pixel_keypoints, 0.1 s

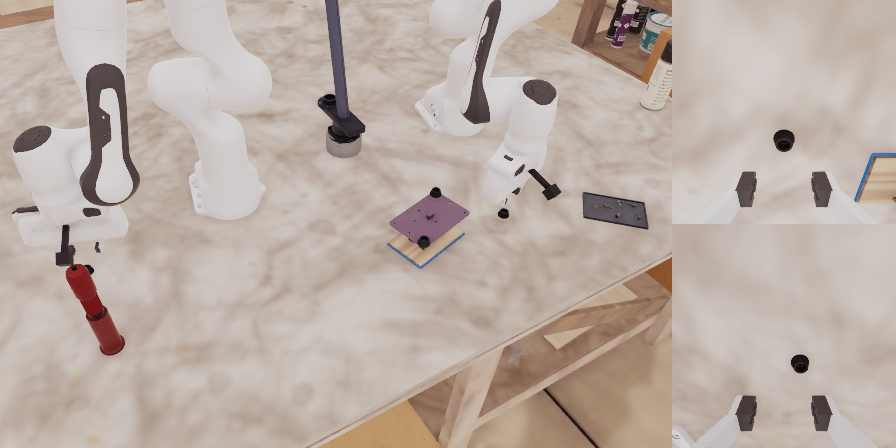R -530 51 1173, 1 72 69, -99 11 -9, 46. L 414 -70 1326, 0 72 70, -73 48 -49, 46. Camera 1705, 0 -72 -70

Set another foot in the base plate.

R224477517260536517228540516 L683394500
